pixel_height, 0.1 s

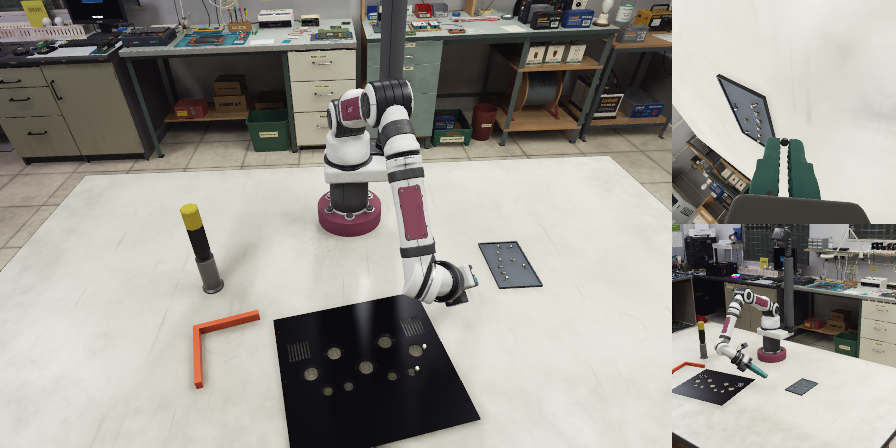R 247 606 566, 54 63 56, -81 56 15, 6. Camera 675, -2 62 78, 100 3 0

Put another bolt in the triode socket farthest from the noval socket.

R446290074476484488494
